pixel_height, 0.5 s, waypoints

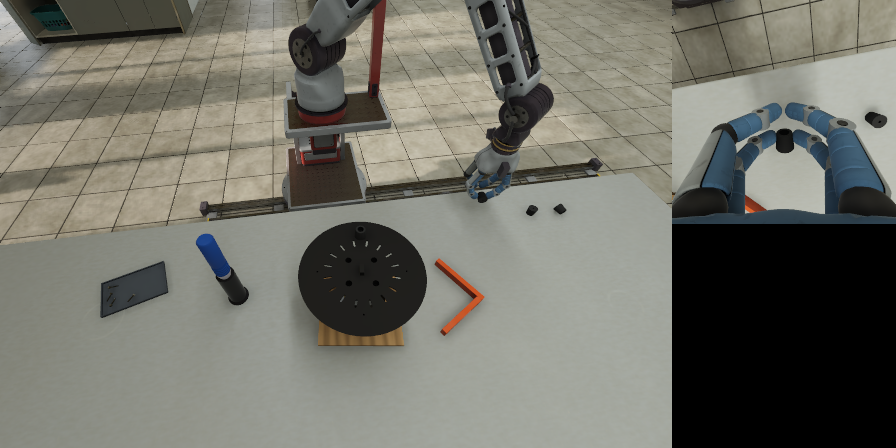R 373 597 582, 0 100 8, 100 0 -2, 3, tips 18 -9 145, 18 9 144, -18 17 146, -18 -16 146. Base. Camera 672, -2 78 62, 100 3 0

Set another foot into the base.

R467178158538559490499t500500500i500500500m500493498r500507498
